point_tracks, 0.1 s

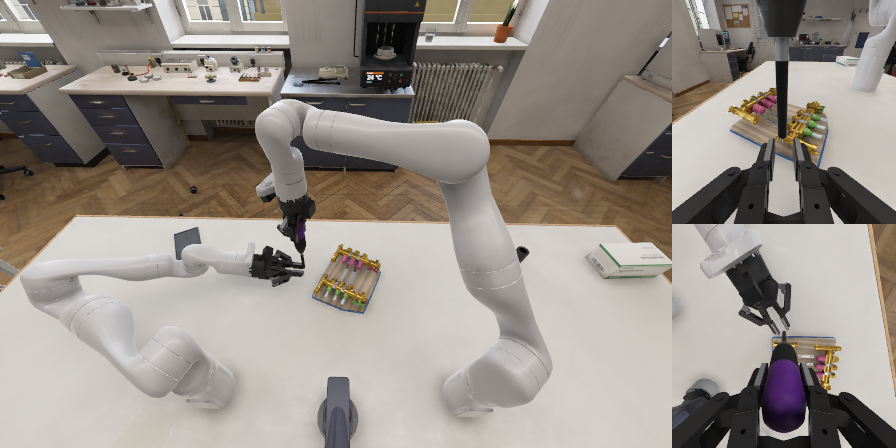R -107 18 721, 0 68 73, 41 -66 62, 35. L -132 151 859, 97 13 22, 6 73 -68, 20. Camera 826, 0 -68 -73
0: (291.8, 197.2, 0.633)
1: (291.8, 236.4, 0.704)
2: (301.7, 223.0, 0.738)
10: (258.2, 265.0, 0.832)
11: (295.1, 273.5, 0.845)
12: (295.6, 263.4, 0.872)

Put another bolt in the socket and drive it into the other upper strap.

0: (291.6, 196.2, 0.630)
1: (294.8, 231.3, 0.711)
2: (298.5, 226.5, 0.724)
10: (254.3, 264.7, 0.831)
11: (291.2, 272.8, 0.847)
12: (291.8, 263.6, 0.872)
